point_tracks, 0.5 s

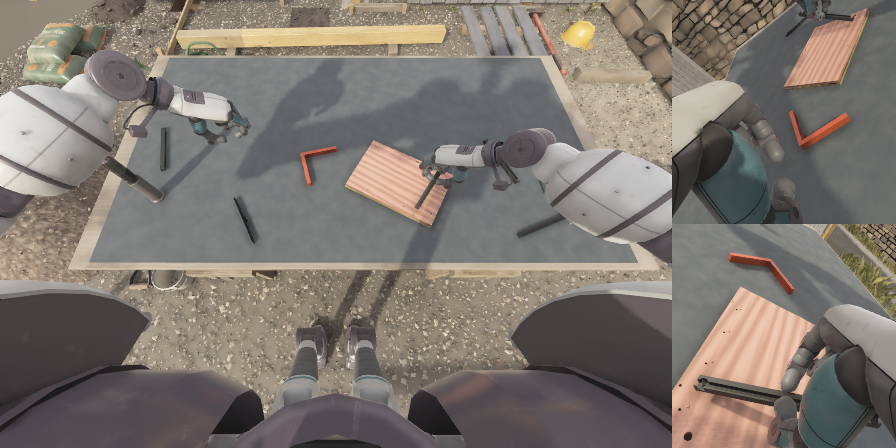R 306 -137 753, -9 38 92, -80 -57 16, 1, tips 25 43 133, 28 72 135, 9 56 78. L -290 -240 670, 6 25 97, -95 30 -2, 10, tips 25 -37 133, 26 -80 136, 9 -55 93. Base. Head 0 68. Camera 724, 0 -38 -93
0: (453.2, 154.8, 0.643)
1: (435.5, 181.2, 0.752)
2: (429.7, 177.6, 0.755)
3: (0.025, 0.043, 0.133)
4: (0.028, 0.072, 0.135)
5: (0.009, 0.056, 0.078)
10: (205.9, 105.9, 0.554)
11: (225.9, 138.6, 0.670)
12: (236.1, 135.5, 0.670)
13: (0.025, -0.037, 0.133)
14: (0.026, -0.080, 0.136)
15: (0.009, -0.055, 0.093)
base: (0.000, 0.000, 0.000)
head: (0.002, 1.185)

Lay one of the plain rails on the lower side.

0: (449.4, 166.9, 0.678)
1: (435.1, 189.4, 0.789)
2: (429.5, 186.5, 0.792)
3: (0.025, 0.047, 0.131)
4: (0.028, 0.067, 0.133)
5: (0.009, 0.056, 0.079)
10: (198.1, 109.2, 0.574)
11: (215.3, 144.7, 0.683)
12: (225.8, 141.8, 0.687)
14: (0.026, -0.080, 0.135)
